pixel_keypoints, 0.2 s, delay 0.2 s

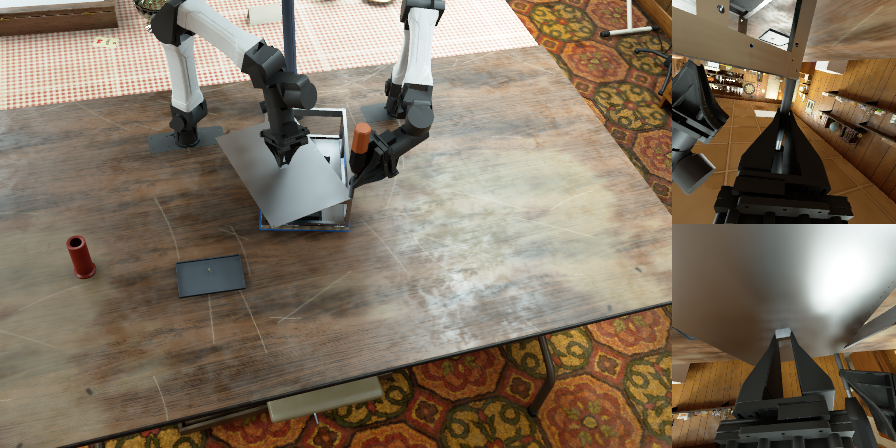R -126 -148 1611, 16 89 44, 86 -34 38, 17. L 43 -93 1554, -81 55 -19, 57 68 -46, 11. Camera 2071, 9 -62 -78

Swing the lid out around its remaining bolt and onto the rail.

R431340493438414495448408494 L559396500521442501515432499
